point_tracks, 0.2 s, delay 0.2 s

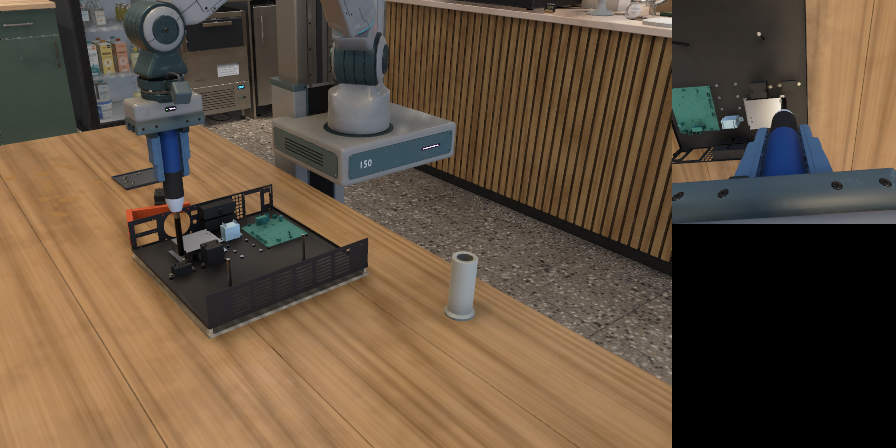R -267 -87 984, -1 90 43, -78 26 -56, 32. Base. Camera 1304, 0 -90 -43
0: (161.9, 95.9, 0.933)
1: (185.5, 165.8, 0.999)
2: (155.2, 172.7, 0.969)
base: (0.000, 0.000, 0.000)

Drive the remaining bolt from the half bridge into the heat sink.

0: (157.3, 69.7, 0.918)
1: (172.4, 144.3, 0.976)
2: (160.5, 146.6, 0.965)
